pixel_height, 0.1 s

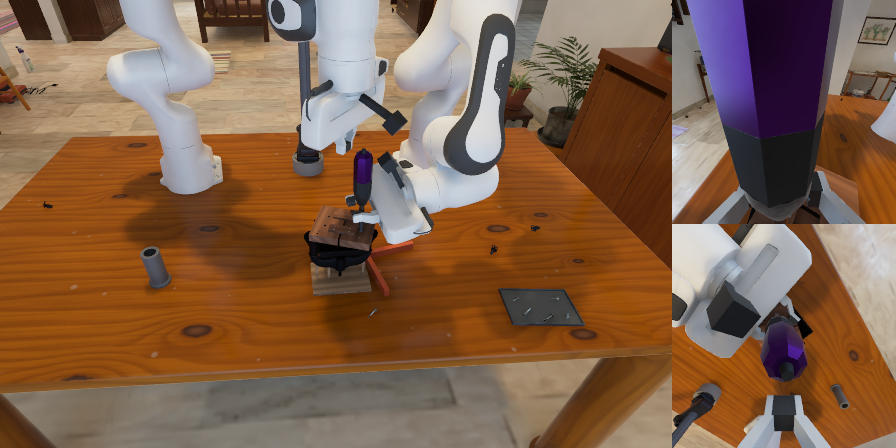R 18 329 629, 0 100 0, -56 0 -83, 0. L 43 458 617, -97 12 -22, -23 -8 97, 34. Camera 669, 1 63 78, 100 -1 0

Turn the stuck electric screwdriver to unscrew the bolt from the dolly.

R343144340 L356208210501531502500
